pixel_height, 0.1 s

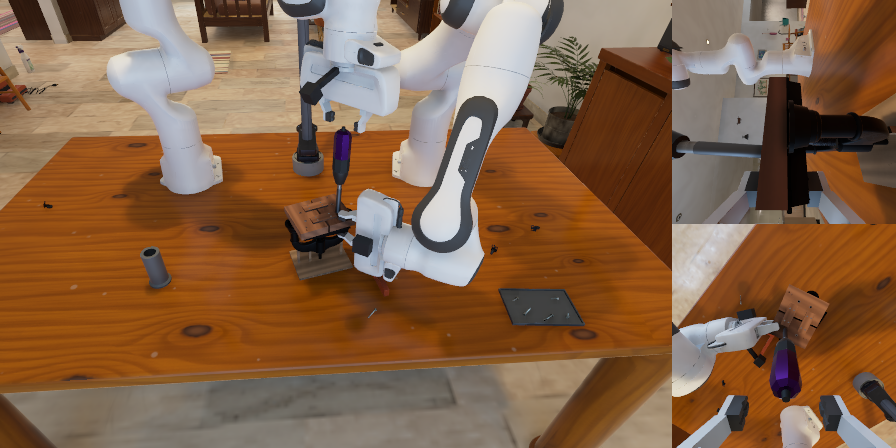R 19 312 697, -5 100 -8, -76 1 64, 60. L 24 537 661, -88 0 47, 0 100 0, 34. Camera 669, 1 63 78, 100 -1 0

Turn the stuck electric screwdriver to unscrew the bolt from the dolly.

R344118357501512500500 L343224132500500500466
